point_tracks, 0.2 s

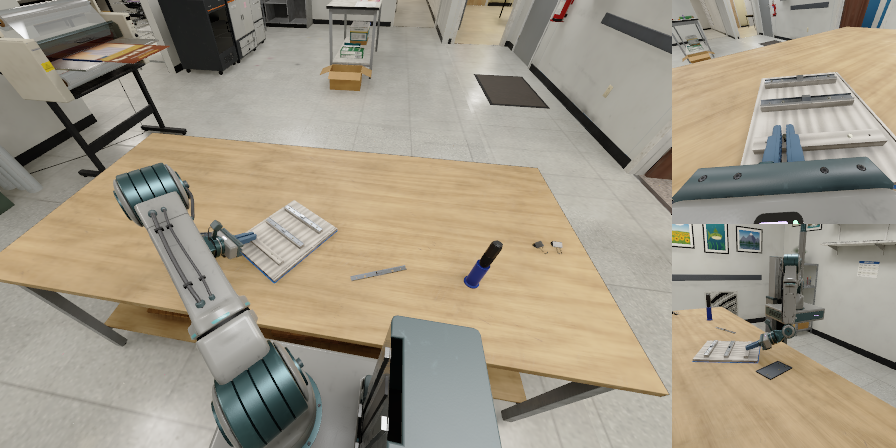R -300 43 961, 61 -21 77, 75 48 -46, 6. Base. Head -80 47. Camera 785, 0 -68 -73
0: (219.2, 244.4, 0.869)
1: (248.5, 233.4, 0.967)
2: (253.0, 237.0, 0.955)
base: (0.000, 0.000, 0.000)
head: (-1.395, 0.816)

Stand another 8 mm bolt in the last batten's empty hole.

0: (219.4, 244.9, 0.871)
1: (249.1, 234.2, 0.968)
2: (252.6, 237.1, 0.958)
